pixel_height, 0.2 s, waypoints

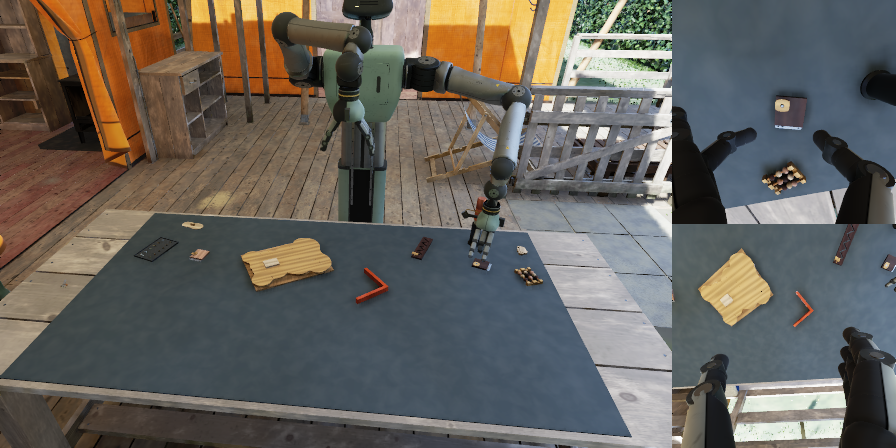R 35 474 1238, 0 100 0, 99 0 -11, 126, tips 0 -75 145, 23 74 147, 0 74 147, -23 74 147. L 543 898 1325, -2 100 -2, 48 3 88, 62, tips 0 42 141, 23 -102 129, 0 -38 138, -23 -102 129. Base. Camera 987, 0 52 86, 100 0 0

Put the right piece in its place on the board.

R347146513i500500500m500500500r500500500 L482245090500500500477t500488503i500505505m500520495r500505505 B500500500
